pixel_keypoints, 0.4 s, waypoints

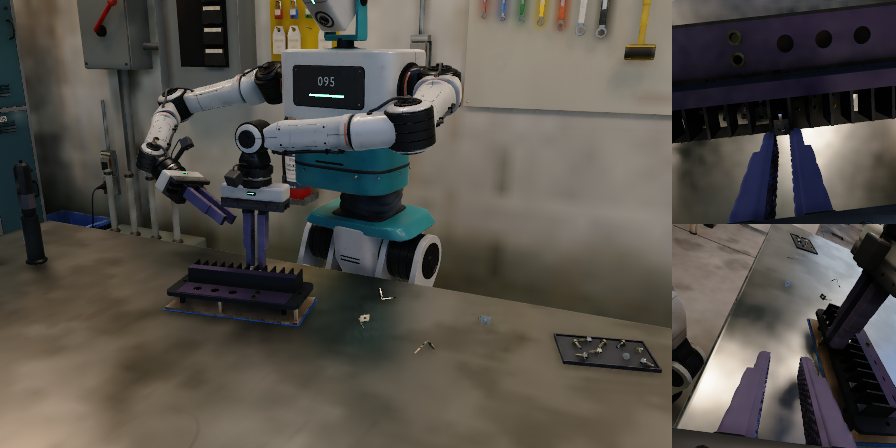R -254 -15 1327, 76 57 -32, -41 4 -91, 28. L -164 78 1192, -3 95 30, -98 -10 20, 12. Base. Camera 495, 0 -96 -29

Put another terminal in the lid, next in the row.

R354446500 L416473502416556500424556501 B499500500
